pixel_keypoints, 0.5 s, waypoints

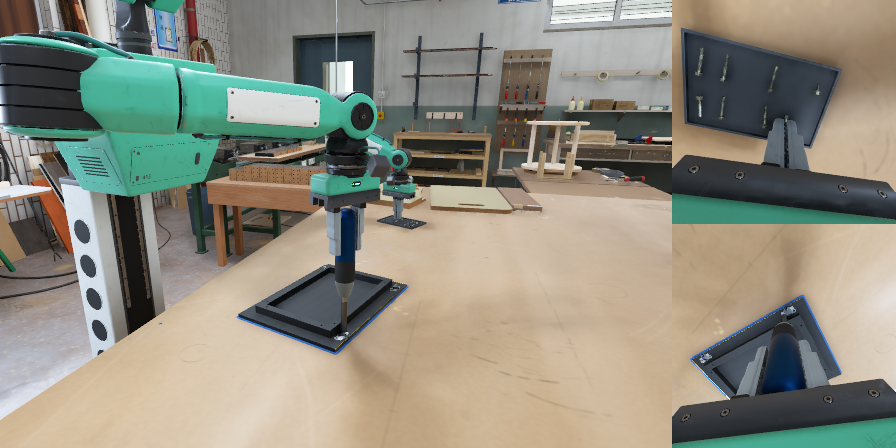R 16 35 670, -1 96 27, -78 16 -60, 34. L 227 -31 1473, 0 96 28, -78 -18 60, 2. Base. Camera 391, 0 -96 -28

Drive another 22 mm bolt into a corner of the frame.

R509429501512533486504536517 L561428476555477471557478475 B500500500
